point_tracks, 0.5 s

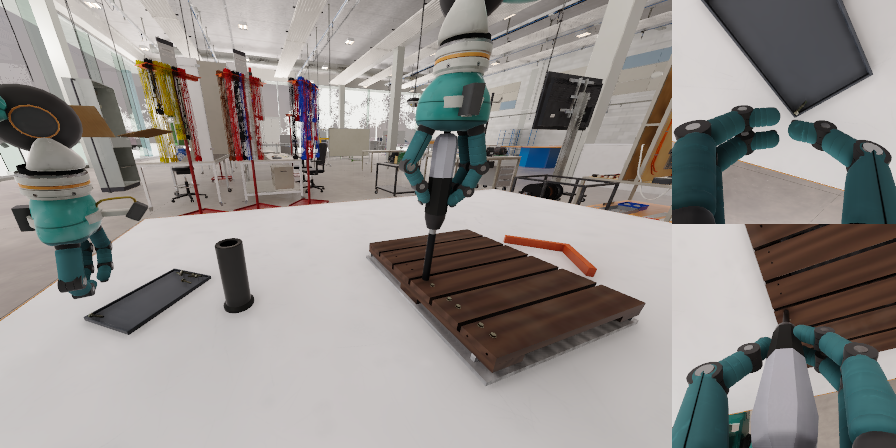R 147 -44 328, -1 93 37, 100 -2 7, 19, tips 0 -18 144, 12 17 146, -12 18 146. L -374 96 345, -12 92 37, 55 37 -75, 7, tips 0 12 129, 12 -11 131, -12 -11 130. Base. Head -4 20. Camera 256, 0 -94 -34
0: (452.7, 100.4, 0.283)
1: (422.9, 193.3, 0.326)
2: (448.3, 193.2, 0.329)
3: (0.000, -0.018, 0.144)
4: (0.012, 0.017, 0.146)
5: (-0.012, 0.018, 0.146)
10: (66.5, 212.2, 0.301)
11: (89.6, 290.6, 0.335)
12: (94.1, 280.6, 0.355)
13: (0.000, 0.012, 0.129)
14: (0.012, -0.011, 0.131)
15: (-0.012, -0.011, 0.130)
base: (0.000, 0.000, 0.000)
head: (-0.076, 0.348)

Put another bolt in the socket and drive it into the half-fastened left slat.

0: (452.0, 110.8, 0.287)
1: (427.5, 201.4, 0.330)
2: (443.2, 201.3, 0.332)
3: (0.000, 0.006, 0.133)
4: (0.012, -0.003, 0.138)
5: (-0.012, -0.001, 0.138)
10: (67.6, 212.1, 0.302)
11: (90.4, 290.3, 0.336)
12: (94.8, 280.4, 0.356)
14: (0.012, -0.012, 0.131)
15: (-0.012, -0.011, 0.131)
head: (-0.074, 0.348)
